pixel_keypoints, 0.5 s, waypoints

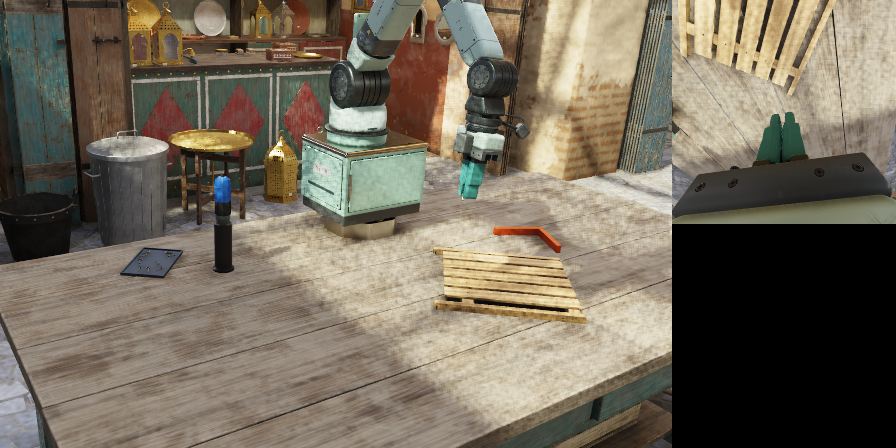R 262 -65 1379, -15 94 29, 43 33 -84, 6. Camera 645, 4 -94 -35

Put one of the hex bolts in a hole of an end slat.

R646472540629552534635557539
